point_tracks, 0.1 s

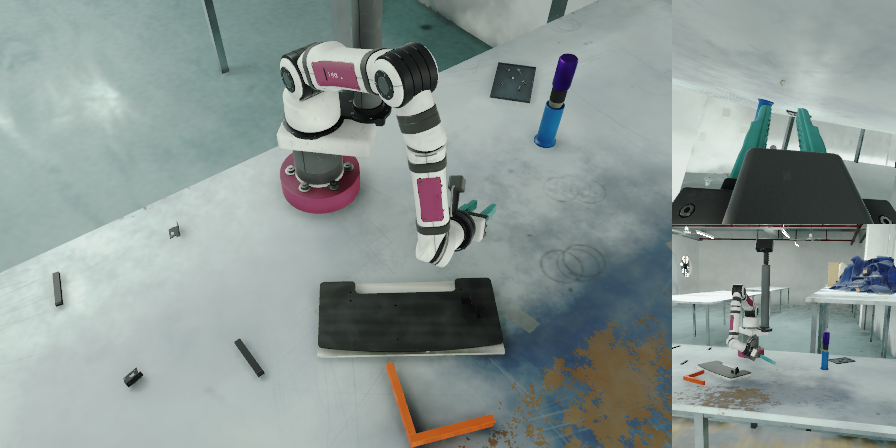R 284 -32 1077, 52 -27 81, -85 -21 47, 27. Camera 857, -6 -65 -76
0: (460.6, 223.2, 0.980)
1: (493.1, 208.8, 1.066)
2: (469.6, 204.0, 1.088)

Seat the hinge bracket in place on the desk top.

0: (460.3, 220.6, 0.954)
1: (485.7, 209.1, 1.051)
2: (461.3, 212.1, 1.071)
